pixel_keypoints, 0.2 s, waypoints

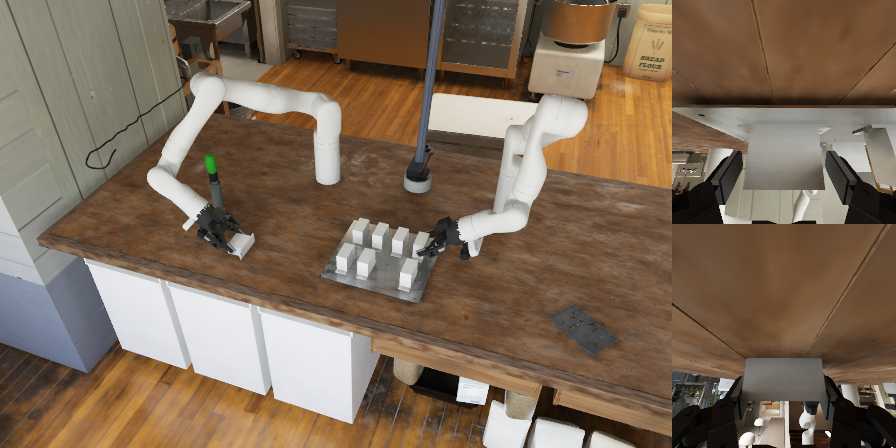R -322 56 1811, 73 66 16, 36 -59 72, 65. L 274 61 1744, -72 30 63, -38 59 -71, 85. Camera 1190, -3 -78 -62

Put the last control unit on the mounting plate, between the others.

R370484495393532497405510494 L619506496582540496591509496
